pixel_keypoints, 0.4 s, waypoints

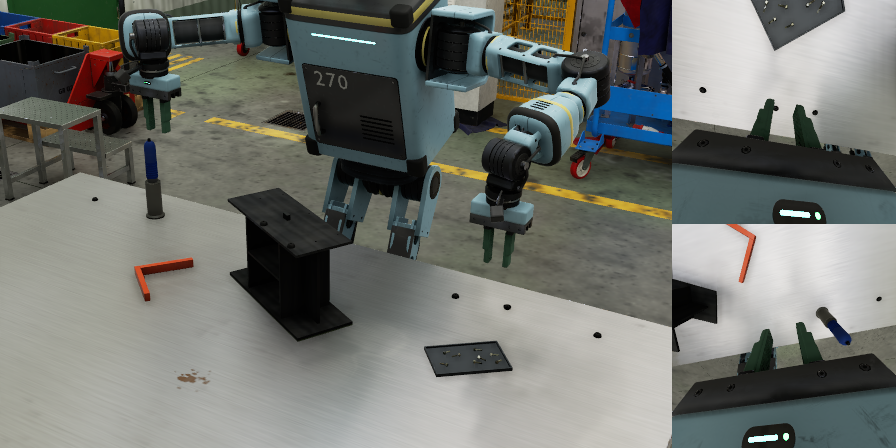R -405 -224 2048, -1 91 42, -87 -22 45, 34. L 318 67 1768, -1 90 43, -86 -22 45, 28. Base. Camera 966, 1 -91 -42

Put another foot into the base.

R319276500 L734516504716593503739602503 B500500500
